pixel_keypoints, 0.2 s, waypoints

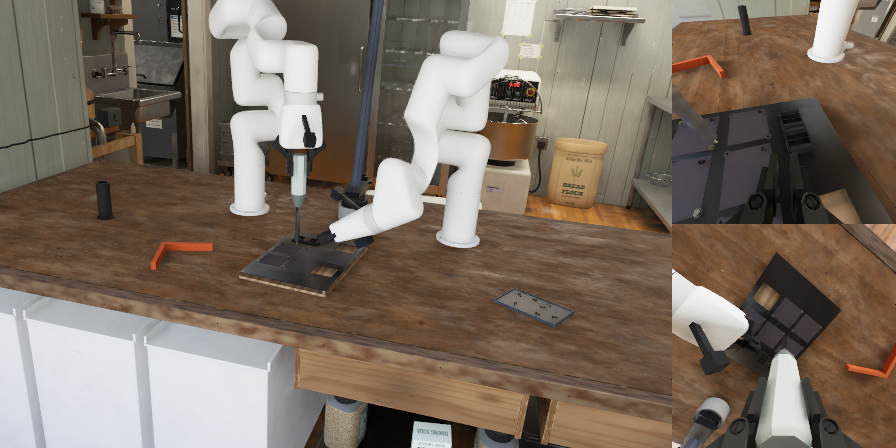R -89 -142 1372, -5 94 35, -95 6 -29, 34. L -20 33 1480, -73 30 61, 55 -26 79, 12. Camera 604, 5 -94 -35

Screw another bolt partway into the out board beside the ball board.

R463345504466419500458419507 L528498511498517510491522510
